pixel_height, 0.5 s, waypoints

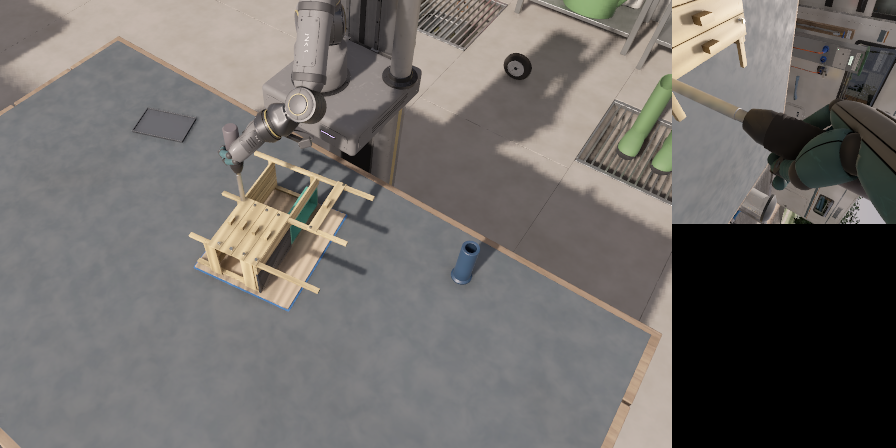R -217 890 837, -60 61 52, -60 9 -80, 0, tips 11 42 102, 17 44 102, 5 30 99. Base. Camera 1138, 1 81 59, 100 -1 0

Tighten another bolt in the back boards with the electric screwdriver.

R227152245497500496501t508524485i499483491m501496497 B500500500
